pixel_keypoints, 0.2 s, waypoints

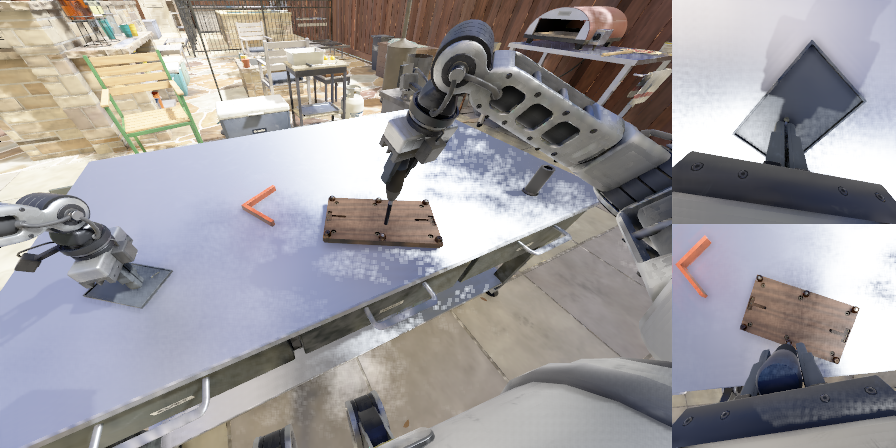R 120 -101 451, -15 47 87, 88 -33 33, 34. L -455 131 507, -1 71 70, -31 -67 68, 2. Base. Head -18 45. Camera 466, 0 -71 -71

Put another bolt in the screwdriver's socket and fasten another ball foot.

R588347497549427502567419494 L256531483299574491295591482 B500500500
